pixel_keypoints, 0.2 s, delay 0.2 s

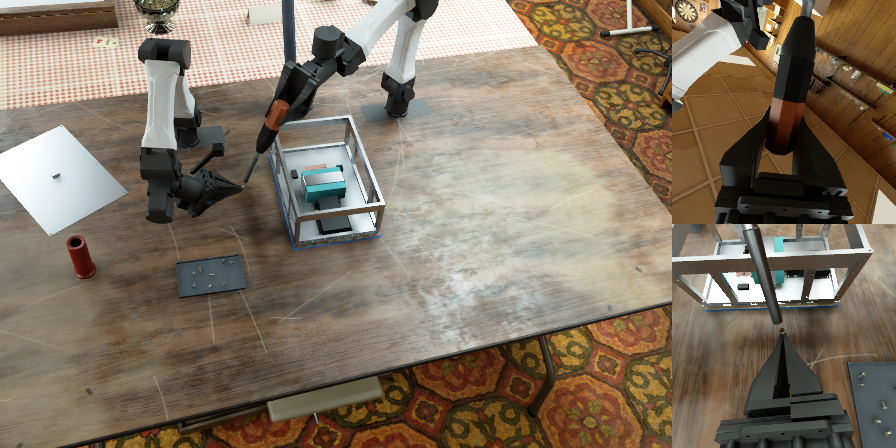R -231 -83 1595, 71 26 65, 36 66 -66, 2. L -133 -233 1491, -52 59 -62, 81 58 -13, 34. Camera 2071, 9 -62 -78

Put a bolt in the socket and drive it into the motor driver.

R358420502401440499402446502 L468302500446349501431332500
